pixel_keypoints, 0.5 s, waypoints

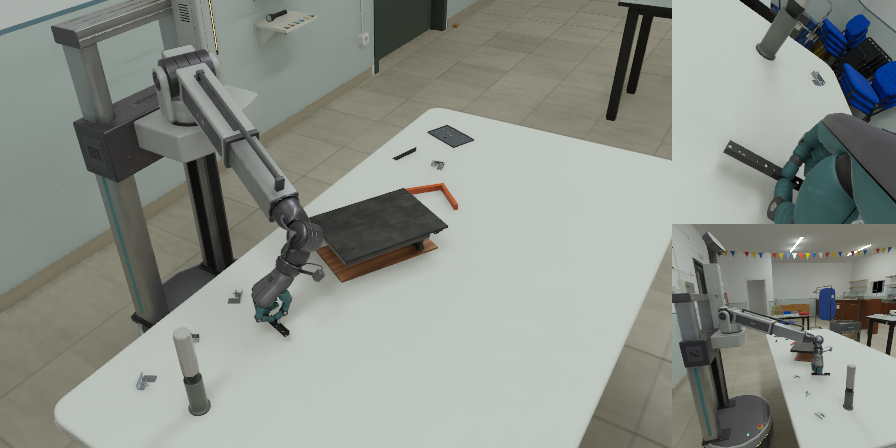R -152 237 1575, 4 82 57, -86 32 -40, 0, tips 18 40 103, 20 53 102, 6 33 76, -8 29 69, -17 31 61. Base. Camera 1103, -4 -82 -57

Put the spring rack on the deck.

R465490543474545541466549543t501503498i501498499m500499500r500500499l501500501
